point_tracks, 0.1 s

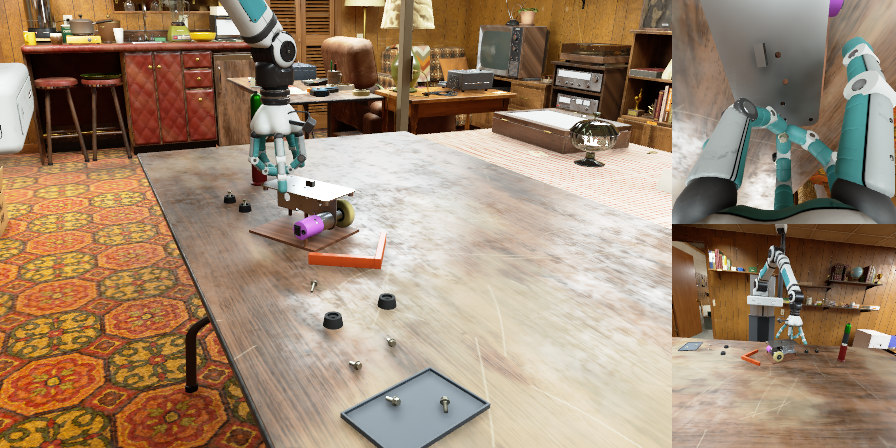R -122 -103 1225, -1 94 35, -99 -5 11, 2, tips 0 -8 132, 94 -31 143, 6 7 132, -6 8 132, -98 -32 142. Base. Camera 437, 0 -94 -35
0: (275.0, 116.7, 1.184)
1: (281.8, 174.2, 1.224)
2: (271.5, 173.8, 1.227)
3: (0.000, -0.008, 0.132)
4: (0.094, -0.031, 0.143)
5: (0.006, 0.007, 0.132)
6: (-0.006, 0.008, 0.132)
7: (-0.098, -0.032, 0.142)
base: (0.000, 0.000, 0.000)

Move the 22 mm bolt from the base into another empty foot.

0: (275.8, 112.8, 1.179)
1: (282.2, 170.6, 1.220)
2: (272.8, 170.2, 1.222)
3: (0.000, 0.002, 0.123)
4: (0.095, -0.031, 0.142)
5: (0.000, 0.000, 0.125)
6: (0.000, 0.000, 0.124)
7: (-0.102, -0.033, 0.138)
